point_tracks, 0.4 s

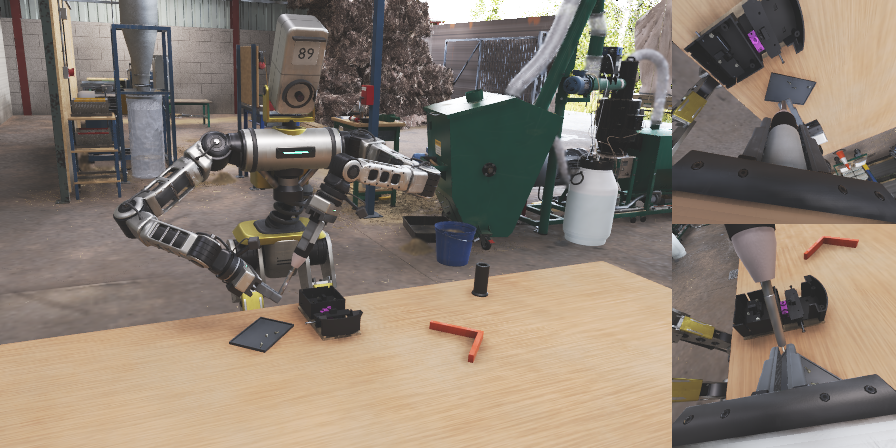R -149 176 1367, 71 54 44, 37 25 -90, 9. L -73 51 1359, -46 89 8, -26 -5 -97, 36. Base. Camera 643, 3 -96 -28
0: (234.5, 270.2, 1.313)
1: (272.0, 293.0, 1.380)
2: (275.3, 297.4, 1.353)
10: (327.7, 199.8, 1.349)
11: (301.3, 243.8, 1.332)
12: (308.5, 244.0, 1.386)
base: (0.000, 0.000, 0.000)

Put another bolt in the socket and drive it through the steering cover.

0: (234.4, 270.2, 1.314)
1: (272.0, 292.9, 1.380)
2: (275.3, 297.3, 1.353)
10: (331.4, 191.5, 1.346)
11: (307.7, 236.7, 1.335)
12: (313.8, 236.6, 1.380)
